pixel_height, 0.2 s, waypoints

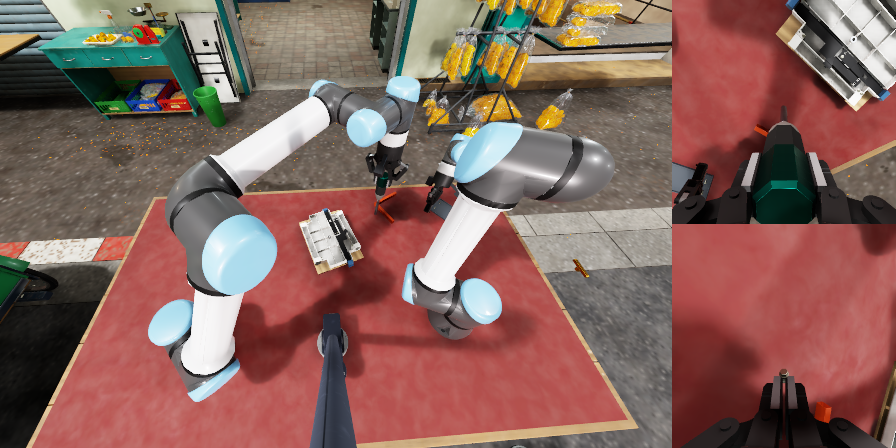R 400 760 604, -28 84 -46, -63 -52 -58, 2. L 157 534 541, 0 100 -2, -90 1 44, 33. Camera 852, 0 83 56, 100 0 0

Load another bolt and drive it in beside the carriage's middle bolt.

R422205095488513496499 L382178319500500500467
